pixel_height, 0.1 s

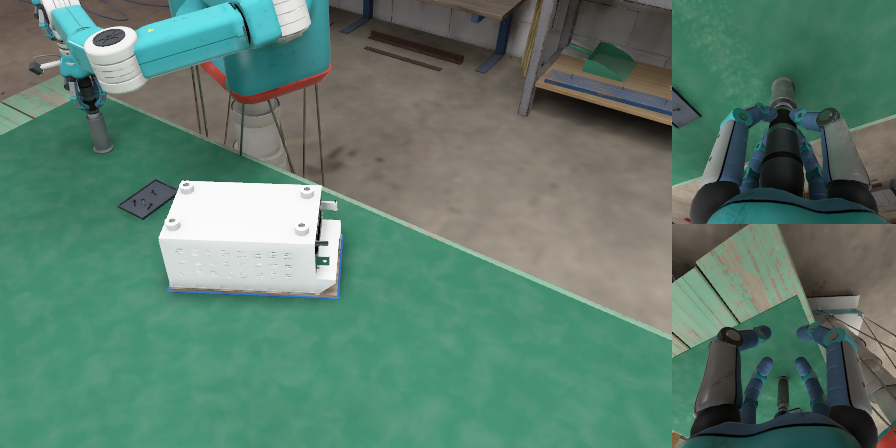R -703 659 1498, 0 100 0, 96 0 -27, 42, tips 0 -28 124, 27 0 123, 0 28 123, -27 0 123. L -566 718 1249, 0 100 1, -97 0 24, 23, tips 0 17 123, 19 0 123, 0 -19 123, -17 0 122. Base. Camera 848, 0 66 75, 100 0 0

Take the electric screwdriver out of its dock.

R059030189500500500501t500500500i500500500m500500500r500500500 L088097138500500500485t500473482i463500472m501537471r535500473
